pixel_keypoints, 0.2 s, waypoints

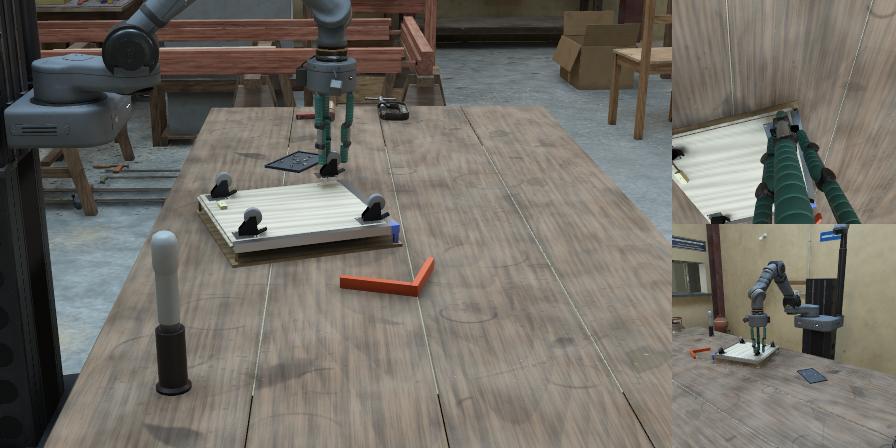R -10 -143 2081, -1 94 33, 66 -24 71, 37. Base. Camera 649, -1 -94 -33

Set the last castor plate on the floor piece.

R494314501486402502502395499
